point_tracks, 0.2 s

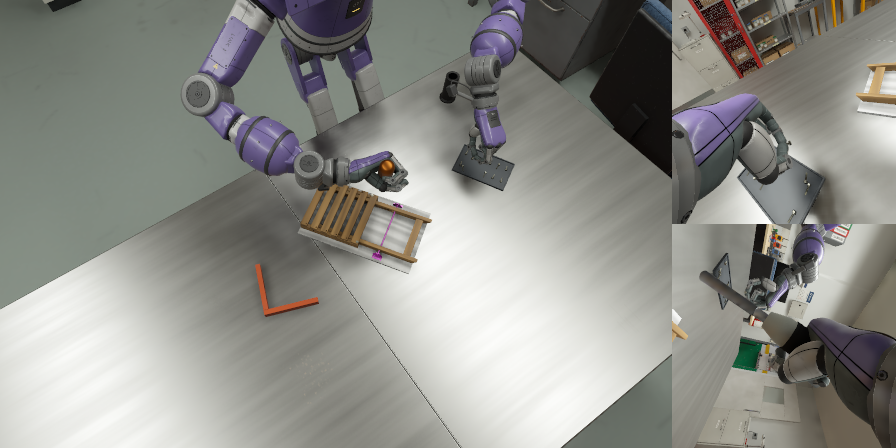R 159 -75 1042, 78 62 -6, 63 -77 10, 0, tips 35 63 103, 20 37 70, 6 36 69, -9 32 64. L 363 -170 1225, -12 59 80, -45 -75 49, 0, tips 18 -41 105, 19 -53 107, 6 -45 63, -10 -44 55. Base. Camera 1100, -3 -45 -89
0: (364.2, 156.1, 1.049)
1: (403.8, 192.9, 1.041)
2: (409.3, 186.0, 1.043)
3: (0.035, 0.063, 0.103)
4: (0.020, 0.037, 0.070)
5: (0.006, 0.036, 0.069)
6: (-0.009, 0.032, 0.064)
10: (491.8, 122.8, 1.129)
11: (471.9, 155.2, 1.229)
12: (476.4, 160.4, 1.220)
13: (0.018, -0.041, 0.105)
14: (0.019, -0.053, 0.107)
15: (0.006, -0.045, 0.063)
16: (-0.010, -0.044, 0.055)
base: (0.000, 0.000, 0.000)

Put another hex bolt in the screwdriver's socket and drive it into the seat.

0: (365.2, 152.9, 1.041)
1: (407.9, 186.2, 1.021)
2: (413.1, 178.7, 1.022)
3: (0.034, 0.067, 0.101)
4: (0.021, 0.046, 0.057)
5: (0.005, 0.045, 0.056)
6: (-0.011, 0.044, 0.053)
10: (489.4, 123.1, 1.117)
11: (458.9, 156.2, 1.204)
12: (463.4, 161.7, 1.195)
13: (0.018, -0.046, 0.103)
14: (0.020, -0.049, 0.105)
